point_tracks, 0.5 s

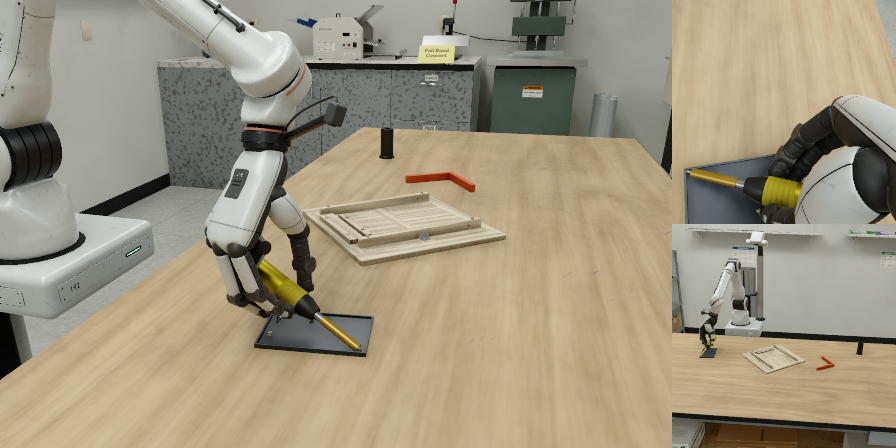R -60 93 763, 38 81 45, -67 58 -46, 25, tips 20 44 176, 33 91 177, 8 90 178, -14 61 80, -31 59 72. Base. Camera 1167, -1 -94 -34
0: (250.7, 219.7, 0.709)
1: (302.5, 281.2, 0.773)
2: (278.8, 302.4, 0.752)
3: (0.020, 0.044, 0.176)
4: (0.033, 0.091, 0.177)
5: (0.008, 0.090, 0.178)
6: (-0.014, 0.061, 0.080)
7: (-0.031, 0.059, 0.072)
base: (0.000, 0.000, 0.000)

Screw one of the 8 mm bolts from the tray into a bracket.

0: (251.8, 220.2, 0.708)
1: (299.6, 285.2, 0.769)
2: (283.8, 299.4, 0.755)
3: (0.027, 0.067, 0.169)
4: (0.032, 0.080, 0.175)
5: (0.008, 0.078, 0.173)
6: (-0.015, 0.062, 0.080)
7: (-0.030, 0.059, 0.073)
